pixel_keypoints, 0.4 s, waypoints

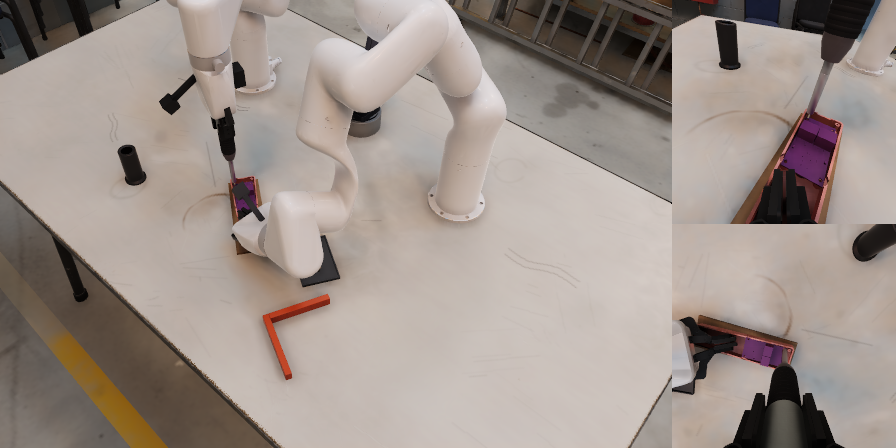R -228 -203 1230, 0 65 76, -47 -67 57, 31. L -186 -13 1287, -49 -27 83, 78 -56 27, 3. Camera 1001, 1 -65 -76

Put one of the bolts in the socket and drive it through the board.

R377275499388353507385344492 L435514503417485504406497503
